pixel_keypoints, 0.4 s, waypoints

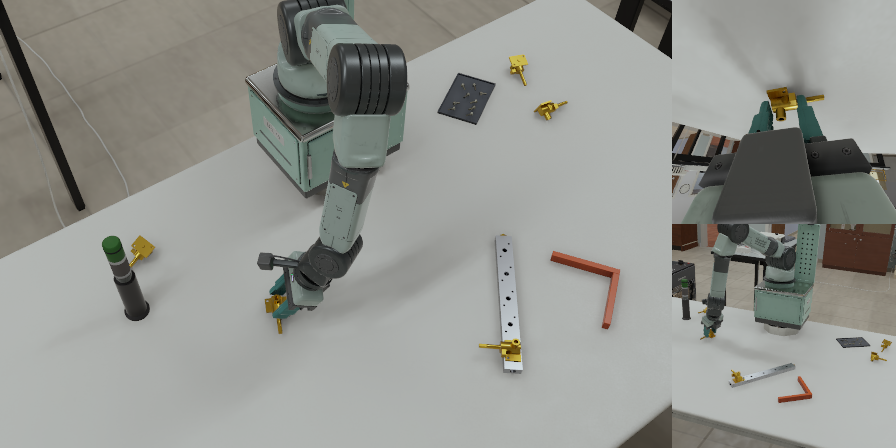R -105 147 1464, -47 47 75, 16 88 -45, 37. Camera 1276, 0 -61 -79

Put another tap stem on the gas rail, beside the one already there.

R472572497443605491444619503
